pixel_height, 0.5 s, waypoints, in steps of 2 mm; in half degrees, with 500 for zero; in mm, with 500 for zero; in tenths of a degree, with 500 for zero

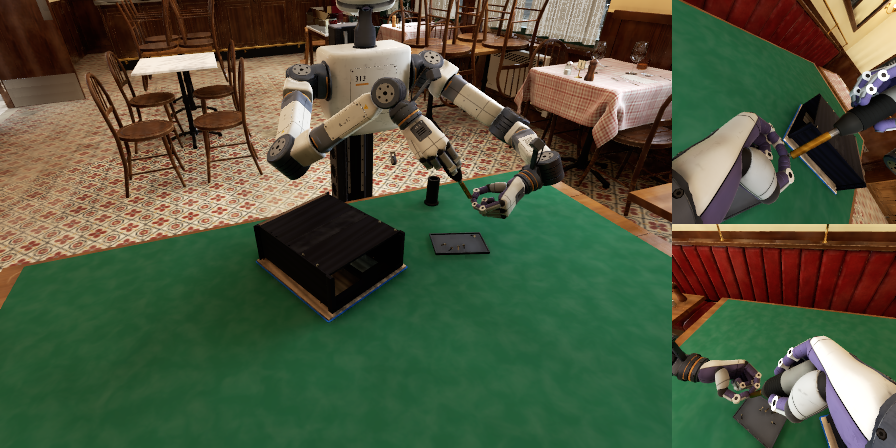R 257 408 860, 55 81 21, 24 8 -97, 26, tips 15 22 124, 24 62 125, 6 64 125, -10 43 56, -22 42 51. L 327 529 888, -93 25 27, 20 -27 94, 0, tips 18 -39 106, 19 -52 107, 6 -44 64, -10 -42 57, -22 -41 52. Base. Camera 1441, -2 55 83, 100 4 0

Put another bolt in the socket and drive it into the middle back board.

R449163516494491498485t503522494i498488496m500488495r500500500l501498501 L468200456503505500501t500498498i501503499m500500500r500501501l500500500 B500499500
